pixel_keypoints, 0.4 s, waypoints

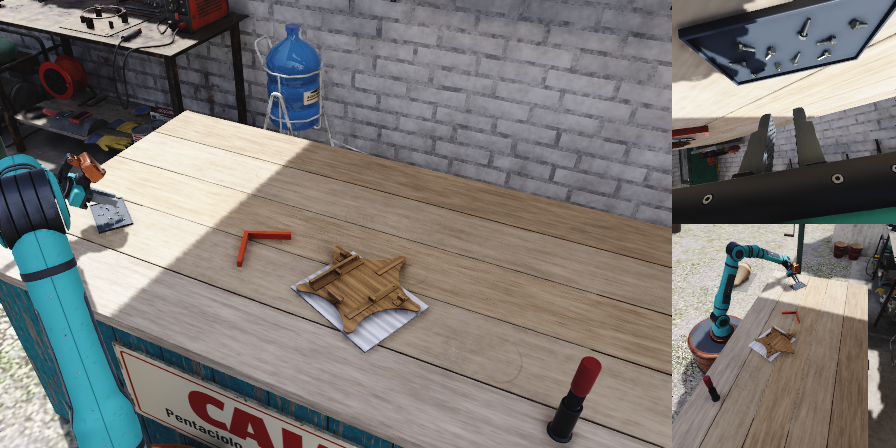R -639 -70 1556, 68 21 70, -52 -53 67, 20. Base. Camera 1732, 2 -79 -61

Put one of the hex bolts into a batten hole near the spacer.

R235462515280482514277472514 B500500500
